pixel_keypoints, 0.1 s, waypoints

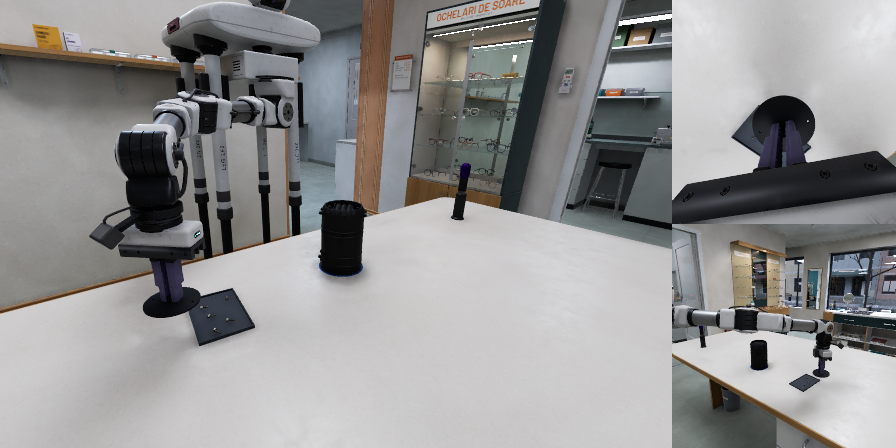R -271 113 517, -3 94 34, -100 -4 3, 7. Base. Camera 377, 3 -94 -34

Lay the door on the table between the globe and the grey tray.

R340497531357596529344595528 B500501500
